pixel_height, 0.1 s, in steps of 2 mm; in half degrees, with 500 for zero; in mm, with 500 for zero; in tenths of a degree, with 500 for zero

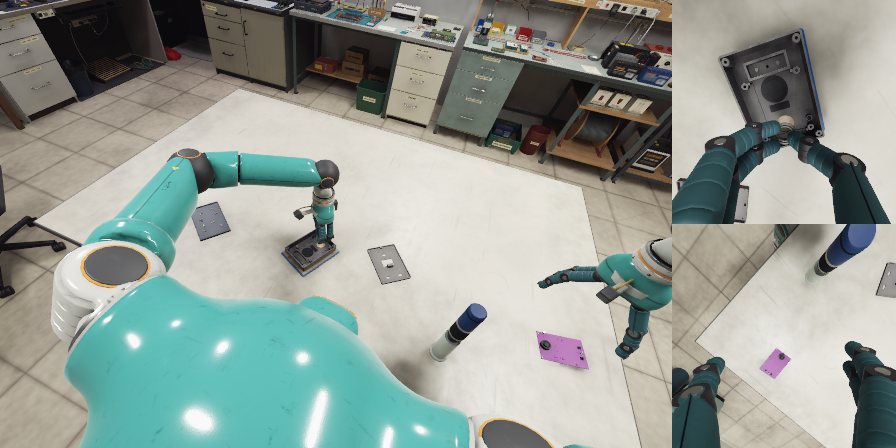R 490 478 243, 1 100 0, -46 0 89, 126, tips 0 -75 146, 12 74 147, -12 74 147. L 11 708 584, 0 100 0, -38 0 93, 7, tips 0 12 145, 12 -12 146, -12 -11 146. Base. Camera 1530, 6 74 66, 100 -8 0

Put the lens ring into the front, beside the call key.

R583312526t500500500i500500500m500500500 L320234409501500500493t500492497i500507497m500506498 B500500500
